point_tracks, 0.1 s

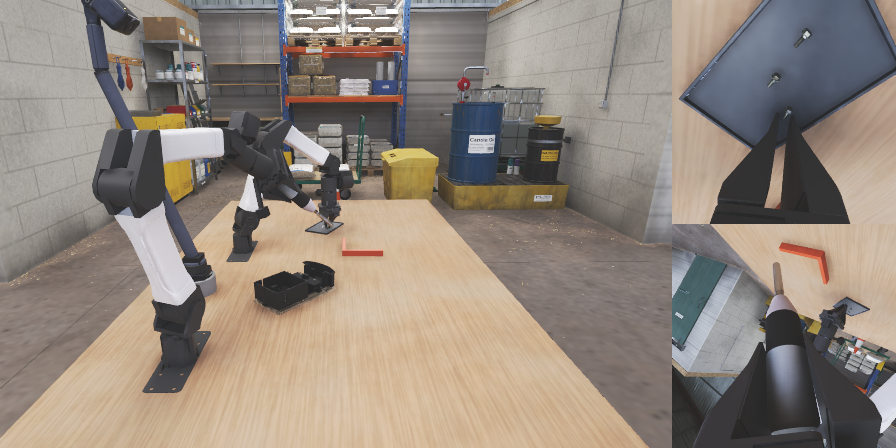R -107 -72 1052, 58 28 76, -76 51 39, 36. L -32 6 1602, 1 97 25, 98 -6 17, 10. Camera 498, -1 -96 -30
0: (258.1, 177.3, 0.960)
1: (300.6, 188.5, 1.041)
2: (284.6, 200.5, 1.063)
10: (326.0, 193.6, 1.572)
11: (330.5, 224.2, 1.605)
12: (322.8, 224.7, 1.599)

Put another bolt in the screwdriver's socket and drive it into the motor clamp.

0: (258.2, 177.2, 0.960)
1: (299.3, 189.5, 1.042)
2: (286.0, 199.4, 1.061)
10: (326.1, 194.0, 1.573)
11: (330.4, 224.6, 1.605)
12: (322.7, 225.0, 1.600)
